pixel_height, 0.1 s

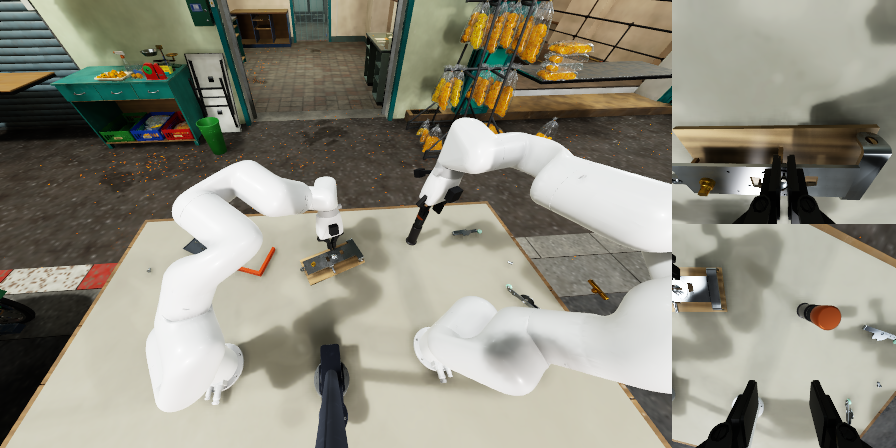R 306 516 506, 0 100 0, 90 0 44, 52. L -18 746 534, 7 96 -27, 92 4 39, 6. Camera 805, 0 76 65, 100 0 0

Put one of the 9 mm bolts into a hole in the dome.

R430209289 L330243059500500500507
